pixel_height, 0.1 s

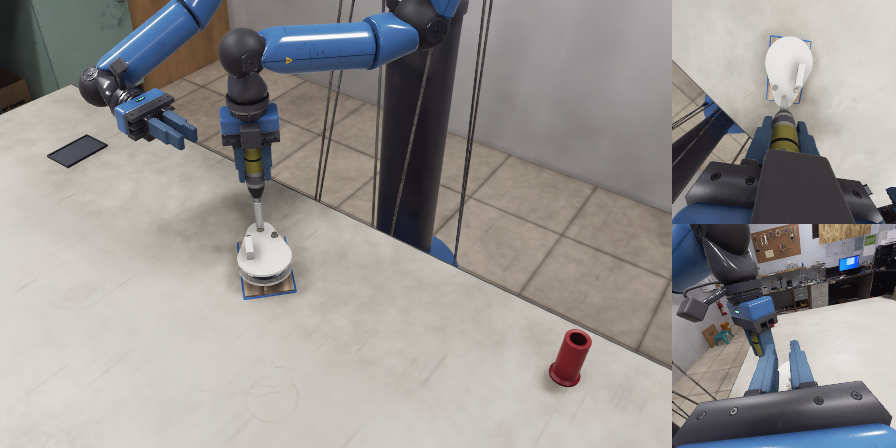R -259 571 907, 79 11 -60, -60 0 -80, 19. L -141 633 890, 0 100 1, -99 0 -14, 33. Base. Camera 818, 0 65 76, 100 0 0

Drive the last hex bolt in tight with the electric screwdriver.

R183136247 L254174180500500500467 B500500500
